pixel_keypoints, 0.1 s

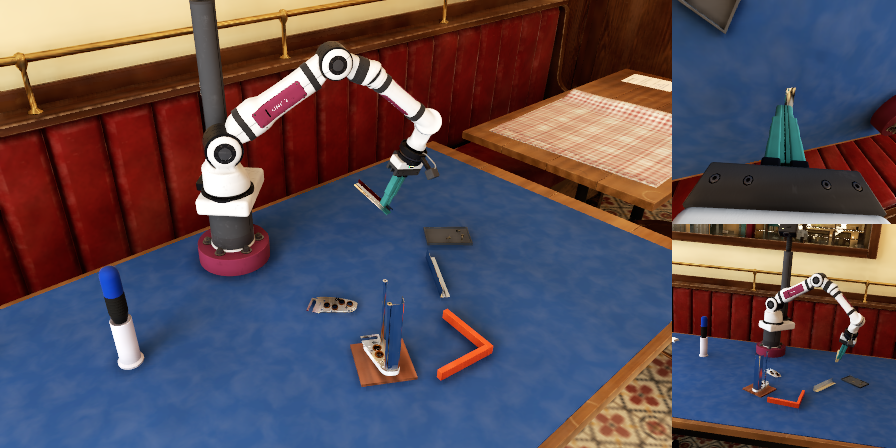R 130 -59 1503, -36 74 56, -79 7 -60, 0. Camera 804, 0 -85 -52

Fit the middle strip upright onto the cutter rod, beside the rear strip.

R569418486547468491542467491
